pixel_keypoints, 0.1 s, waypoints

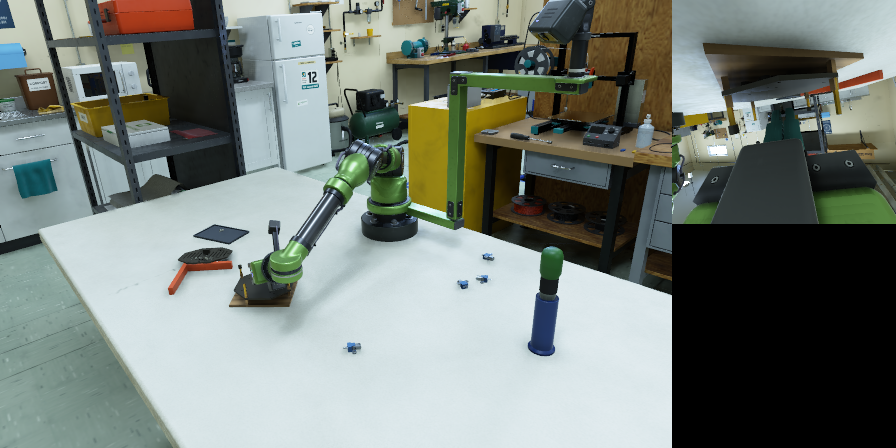R -170 110 1143, -34 13 93, -91 21 -36, 6. Camera 590, -6 -92 -38

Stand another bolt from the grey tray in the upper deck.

R442589504432569501424572503
